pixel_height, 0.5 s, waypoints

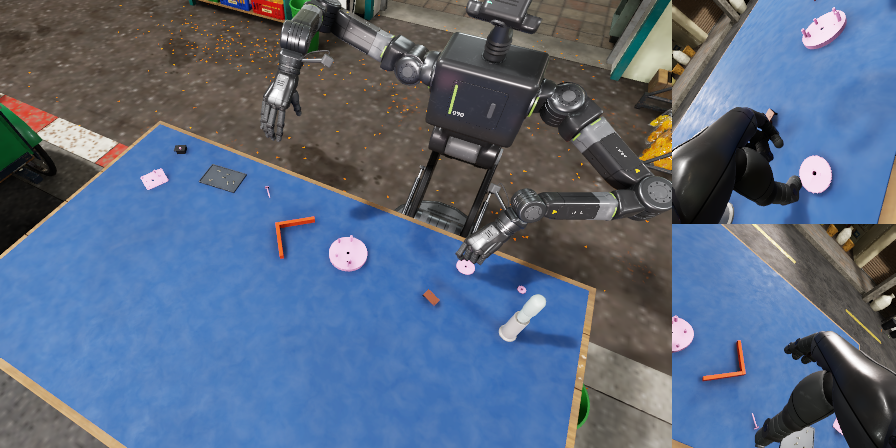R -141 718 867, 0 100 0, -46 0 -89, 96, tips 15 -12 123, 21 106 124, 4 106 125, -13 107 122, -28 104 102. L 387 985 597, 0 100 -2, 91 1 41, 23, tips 15 -19 122, 16 -71 112, 6 -44 72, -10 -40 64, -22 -40 58. Base. Camera 1065, -1 81 59, 100 1 0

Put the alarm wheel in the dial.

R287123347500500500500 L468260038500504500514t498508493i499488502m500500502r500499501l500500501
